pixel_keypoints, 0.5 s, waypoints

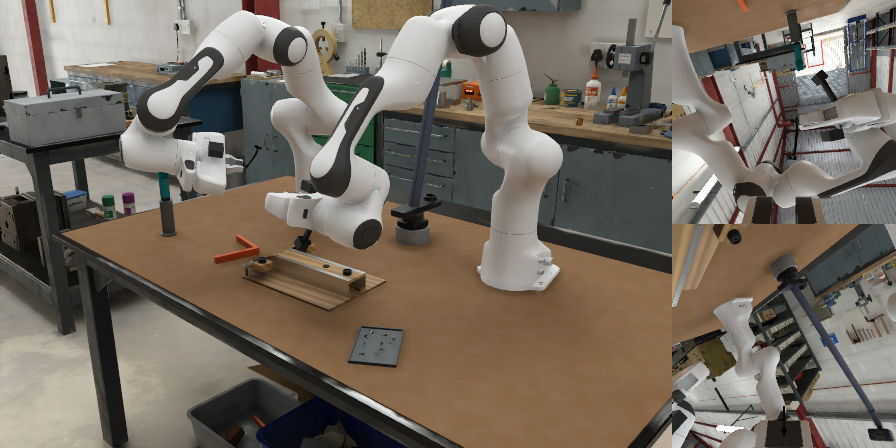R -248 -148 1669, 95 11 30, -14 -72 68, 1. L -99 -64 1537, -58 -30 76, -79 0 -61, 15. Camera 686, -1 -95 -33

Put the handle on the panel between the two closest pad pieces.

R376441451425433460424426456 L486480500
